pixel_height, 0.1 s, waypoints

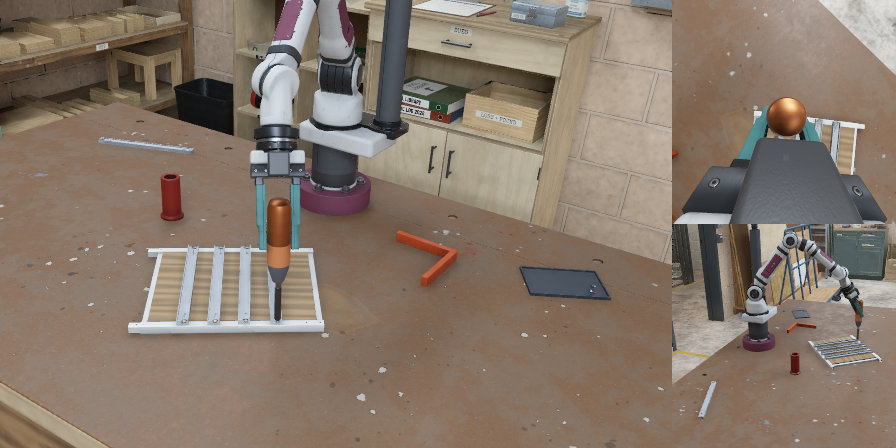R -56 527 951, 7 88 -46, -99 1 -14, 37. Camera 690, 3 46 89, 100 -6 0

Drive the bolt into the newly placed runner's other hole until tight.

R276241163499501500463
